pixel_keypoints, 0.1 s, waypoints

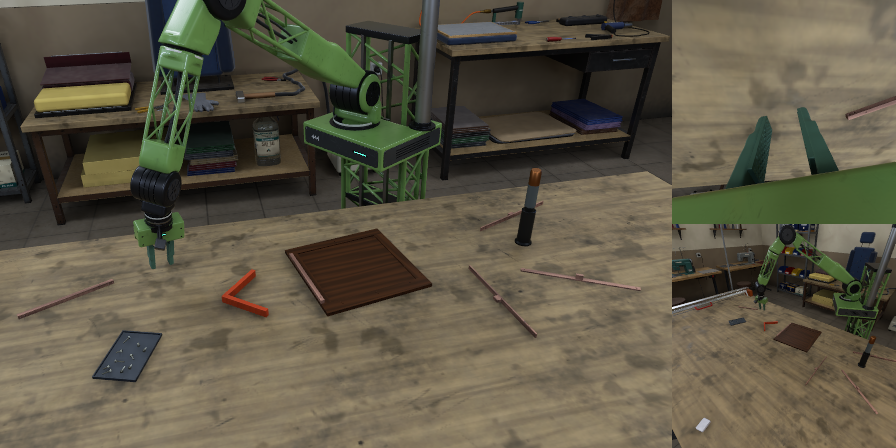R -449 104 1446, -13 81 58, -85 21 -48, 35. Base. Camera 874, -1 -87 -50

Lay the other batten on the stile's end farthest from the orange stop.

R292517500295563504280574498 B500500500
